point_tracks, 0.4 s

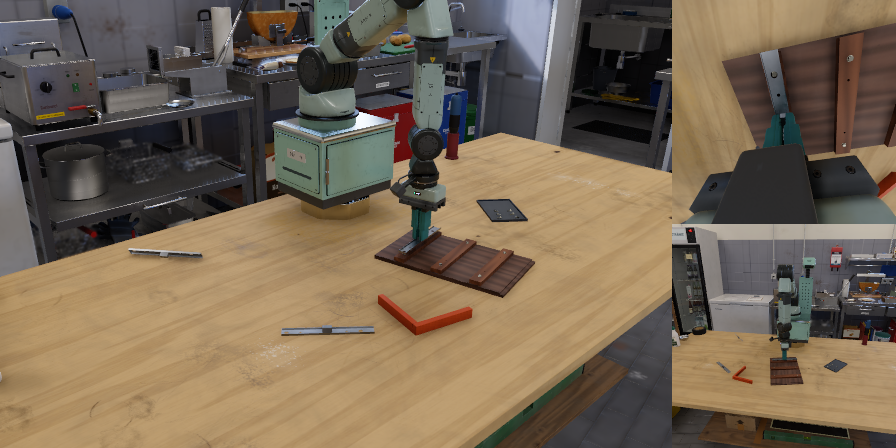R 198 22 1474, 1 92 40, 81 23 -54, 7. Camera 647, 0 -92 -40
0: (422.1, 184.0, 1.426)
1: (414.5, 230.9, 1.481)
2: (424.6, 233.6, 1.467)

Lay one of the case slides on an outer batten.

0: (422.0, 184.8, 1.427)
1: (415.7, 231.9, 1.480)
2: (423.3, 233.9, 1.469)
